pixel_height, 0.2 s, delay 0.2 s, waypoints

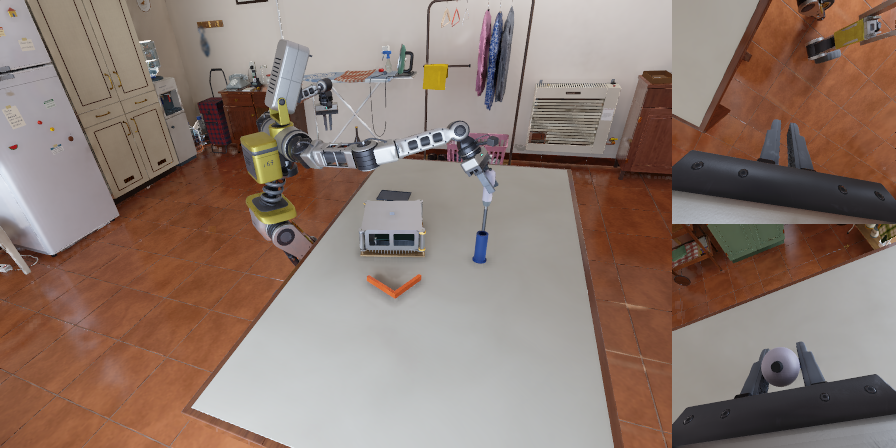R 443 581 1110, 50 81 -31, -52 -1 -85, 35. L -95 600 1940, -1 100 0, -100 -1 2, 11. Base. Camera 873, -5 52 85, 100 9 0

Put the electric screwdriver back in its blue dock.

R489199243500500500480 L327127273500499500500 B500500500
